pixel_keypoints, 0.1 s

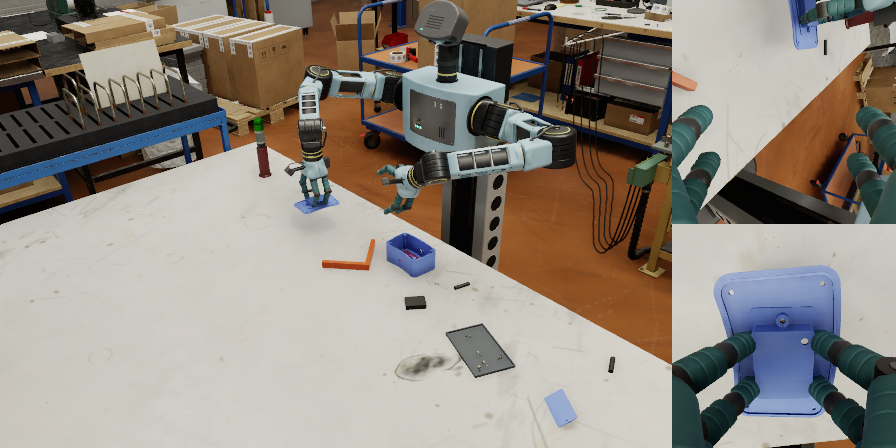R -61 -80 1783, 6 86 51, -48 -42 77, 33, tips 18 -25 130, 19 24 131, -19 25 131, -19 -25 131. L 149 -90 1615, -43 20 88, -15 -98 15, 95, tips 19 56 131, 19 -55 131, -19 -55 131, -19 55 131. Base. Camera 929, -6 -86 -51

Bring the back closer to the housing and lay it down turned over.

R475386498484444492479440487t500509497i500483495m500484495r500516495 L576432500549420500556480500t500500499i500499500m500500500r500500500 B500500500
